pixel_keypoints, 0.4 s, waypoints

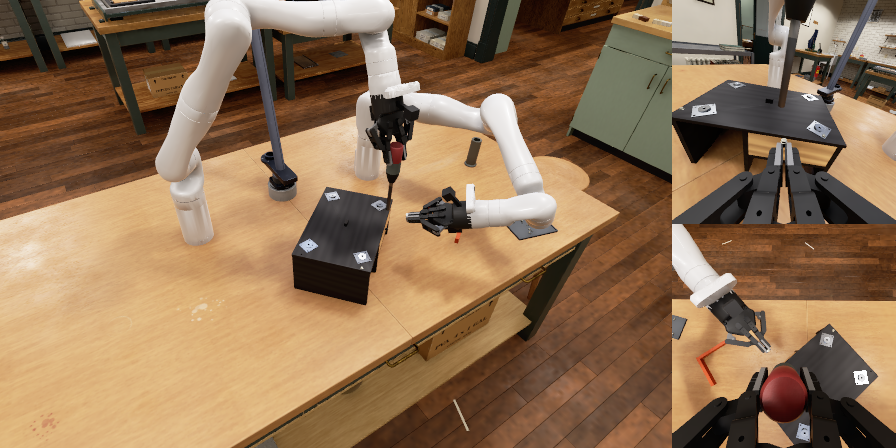R 145 -174 1044, 19 91 37, -83 35 -43, 36. L 218 -18 1166, -93 4 37, 21 -75 62, 2. Camera 932, 2 -75 -66

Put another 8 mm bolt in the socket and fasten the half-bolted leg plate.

R550318500564388498551397502 L603490506559487503559491506
